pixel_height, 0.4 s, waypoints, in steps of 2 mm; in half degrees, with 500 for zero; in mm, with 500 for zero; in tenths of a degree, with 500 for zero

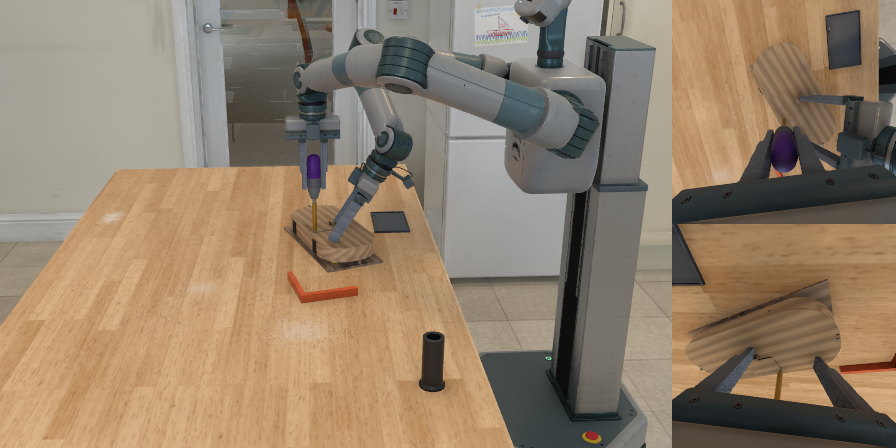R -4 731 1858, -53 85 6, -12 0 -99, 110. L -60 618 1868, 0 100 1, 100 0 3, 34. Base. Camera 1562, 0 36 93, 100 1 0

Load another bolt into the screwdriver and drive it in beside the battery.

R336227415 L313184470500500500490 B500500500
